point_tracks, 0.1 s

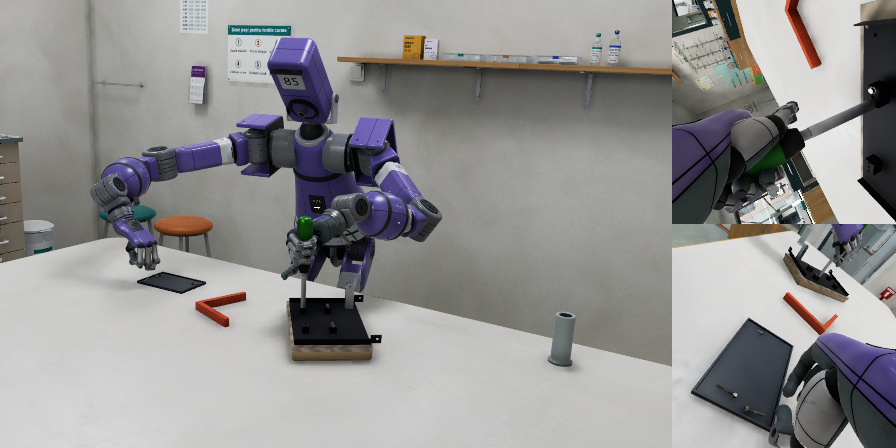R -493 120 1708, -5 97 23, 84 16 -52, 4, tips 17 33 106, 18 60 108, 6 43 74, -10 40 66. L -67 90 1393, 2 55 -84, 100 -6 -2, 0, tips 65 -95 79, 21 -31 72, 5 -28 60, -11 -25 54. Base. Camera 1324, 4 -97 -23
0: (141.3, 224.3, 1.680)
1: (139.1, 269.0, 1.714)
2: (145.4, 270.8, 1.702)
3: (0.017, 0.033, 0.106)
4: (0.018, 0.060, 0.108)
5: (0.006, 0.043, 0.074)
6: (-0.010, 0.040, 0.066)
10: (304.4, 233.6, 1.494)
11: (307.9, 265.6, 1.393)
12: (298.4, 266.2, 1.394)
13: (0.065, -0.095, 0.079)
14: (0.021, -0.031, 0.072)
15: (0.005, -0.028, 0.060)
16: (-0.011, -0.025, 0.054)
base: (0.000, 0.000, 0.000)

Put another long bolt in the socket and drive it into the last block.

0: (141.2, 224.5, 1.680)
1: (139.0, 269.2, 1.714)
2: (145.4, 271.0, 1.701)
5: (0.006, 0.044, 0.074)
10: (304.2, 236.6, 1.495)
11: (307.8, 268.8, 1.395)
12: (298.3, 269.4, 1.395)
13: (0.065, -0.095, 0.080)
14: (0.022, -0.031, 0.066)
15: (0.005, -0.032, 0.059)
16: (-0.011, -0.029, 0.051)
